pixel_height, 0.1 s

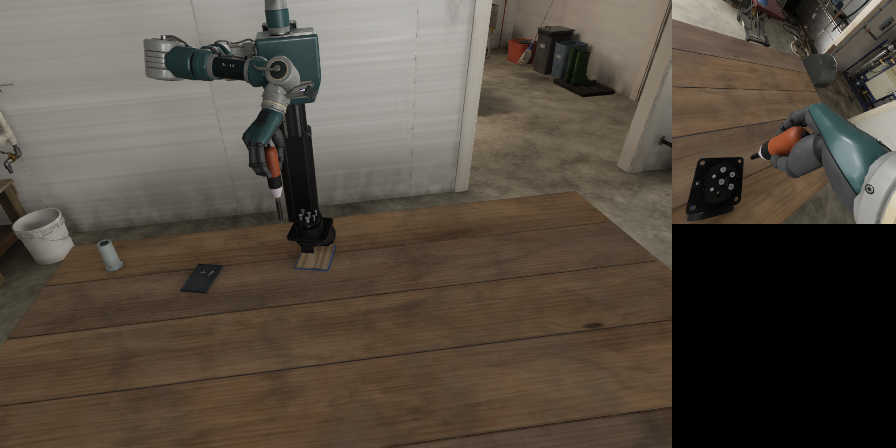R -185 438 907, 4 100 -2, -61 1 -80, 26, tips 16 24 125, 23 66 125, 7 64 125, -10 43 56, -22 42 51. Base. Camera 761, -3 56 83, 100 6 0

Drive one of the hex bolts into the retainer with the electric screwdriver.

R280162335500483500485t502531489i497482494m499487495r500500500l501499500
